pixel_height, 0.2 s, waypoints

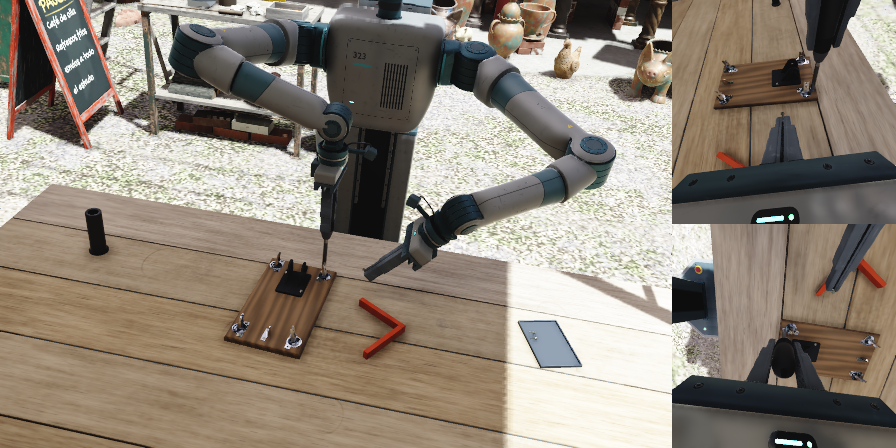R 43 822 1270, 1 100 -1, -25 0 -97, 33. L 149 881 1159, -65 75 13, 19 0 98, 2. Base. Camera 982, 4 54 84, 100 -8 0

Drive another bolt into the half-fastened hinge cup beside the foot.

R325221158499500496490 L370272100500500500498 B500500500
